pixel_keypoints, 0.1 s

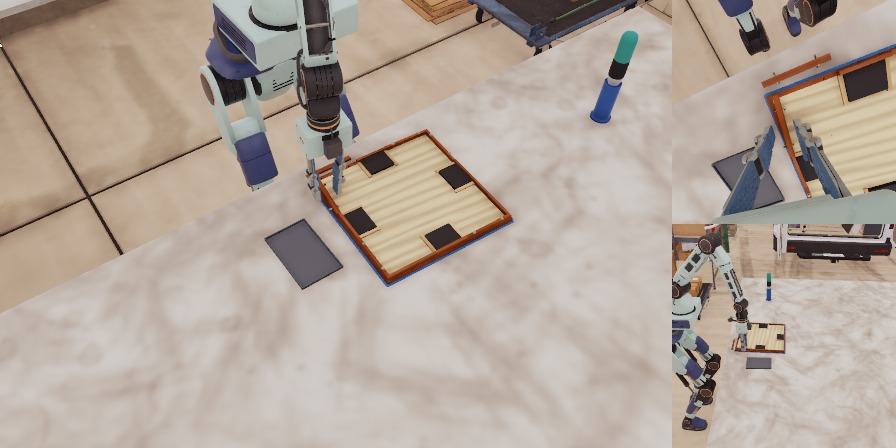R -19 -77 1425, 2 65 76, 90 -34 26, 35. Base. Camera 1099, -1 -63 -78

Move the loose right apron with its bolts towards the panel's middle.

R487379502479448502500438500 B500500500
